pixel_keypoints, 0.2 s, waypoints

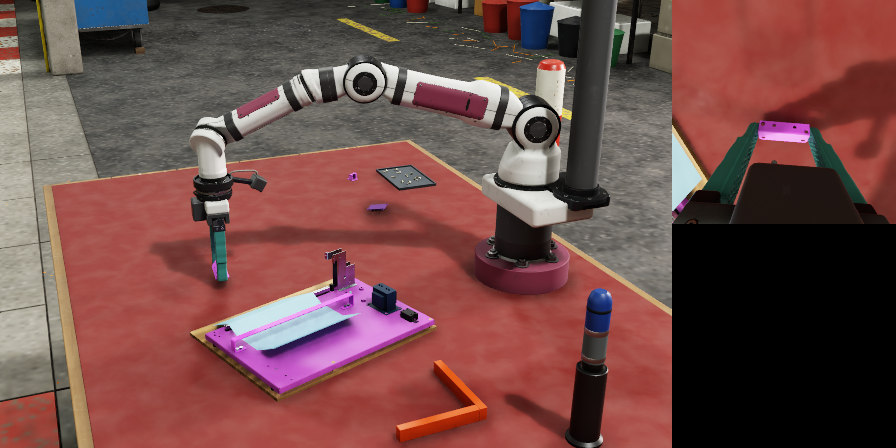R -213 77 1552, 1 92 38, -26 -37 89, 58. Camera 1456, -2 -92 -38

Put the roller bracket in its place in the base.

R379476502388579505380556499
